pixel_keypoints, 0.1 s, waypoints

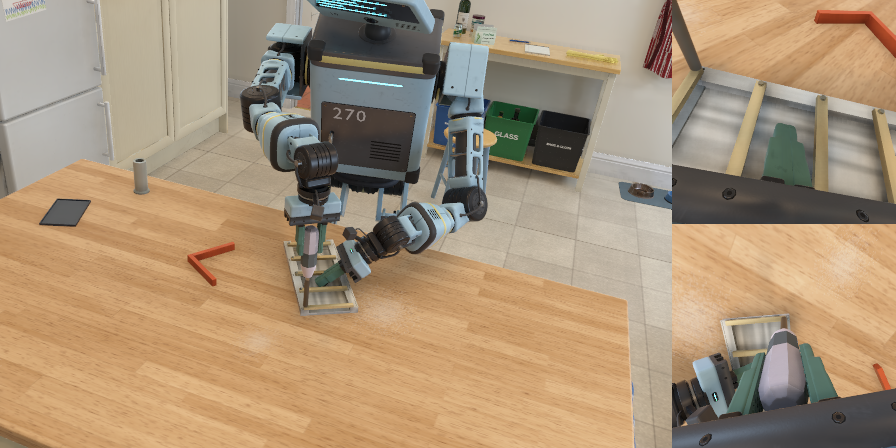R -58 52 1389, -8 87 49, -94 10 -34, 33. L -37 141 1568, -82 56 12, -21 -49 85, 0. Base. Camera 1665, 8 -87 -48

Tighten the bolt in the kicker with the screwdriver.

R476464501477536497468537505 L524546501483582501485589502 B500500500
